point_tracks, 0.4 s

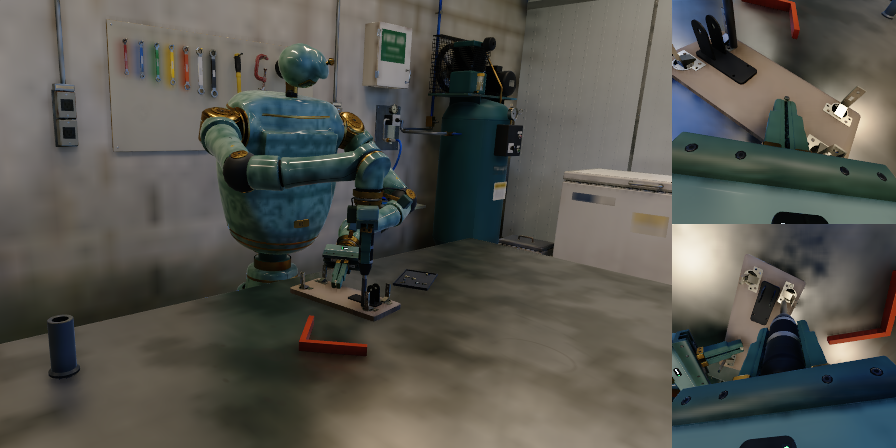R 67 72 1141, -4 98 21, -5 20 -98, 33. L 2 151 1286, -22 62 -75, -97 -9 22, 2. Base. Camera 447, 4 -98 -21
0: (366.8, 202.9, 1.116)
1: (364.1, 251.7, 1.167)
2: (364.2, 257.9, 1.115)
10: (345.5, 250.6, 1.376)
11: (331.7, 281.1, 1.288)
12: (339.9, 282.1, 1.283)
base: (0.000, 0.000, 0.000)

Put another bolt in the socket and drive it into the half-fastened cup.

0: (366.5, 205.1, 1.116)
1: (364.0, 255.6, 1.151)
2: (364.0, 258.0, 1.132)
10: (345.7, 252.4, 1.375)
11: (332.3, 283.6, 1.288)
12: (339.9, 284.5, 1.284)
